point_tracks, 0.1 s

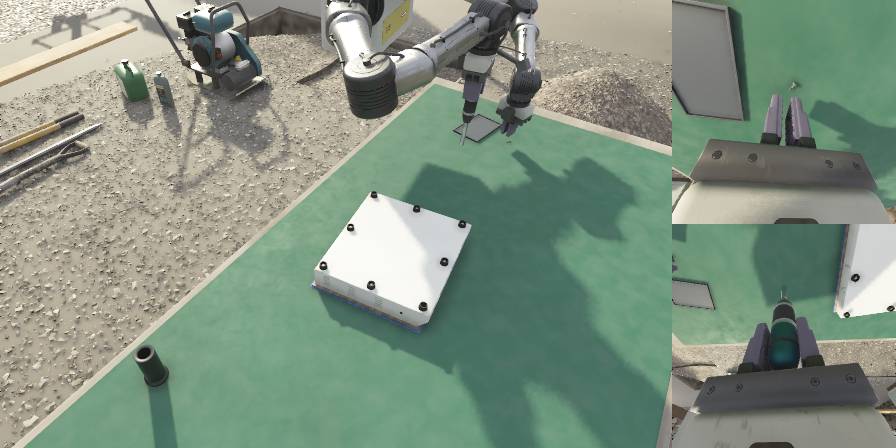R 335 -323 1127, 2 72 70, -46 62 -63, 31. L 552 -301 1479, 0 68 74, 65 56 -51, 9. Base. Camera 878, -1 -71 -70
0: (482.7, 41.5, 1.043)
1: (475.3, 85.7, 1.143)
2: (469.6, 94.9, 1.111)
10: (518.4, 95.9, 1.390)
11: (511.4, 130.9, 1.471)
12: (503.8, 126.8, 1.486)
base: (0.000, 0.000, 0.000)

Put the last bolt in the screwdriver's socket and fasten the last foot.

0: (482.8, 41.1, 1.042)
1: (473.7, 88.1, 1.132)
2: (471.4, 91.8, 1.120)
10: (519.0, 96.1, 1.393)
11: (510.9, 132.0, 1.470)
12: (503.9, 127.4, 1.487)
